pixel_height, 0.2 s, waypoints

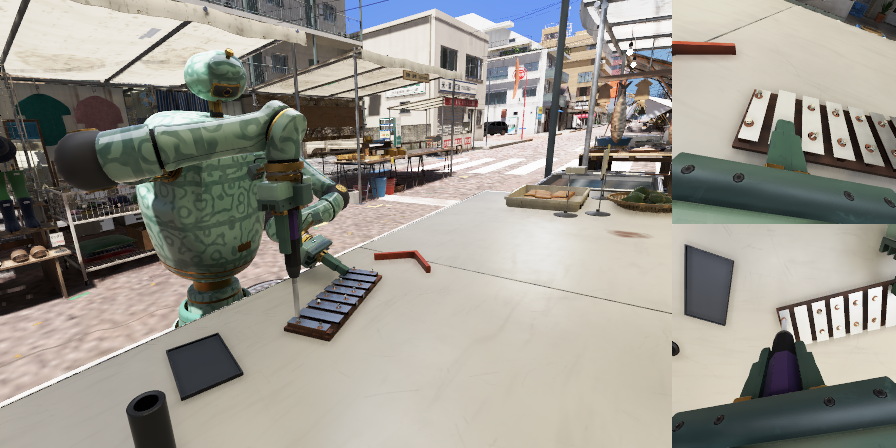R -94 194 613, 0 100 -1, 44 1 90, 28. L 1 342 835, 80 47 -39, -43 -1 -90, 0. Base. Camera 374, -1 25 97, 100 5 0

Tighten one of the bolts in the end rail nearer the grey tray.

R291243181500500500490 L343273021502500503500 B500500500
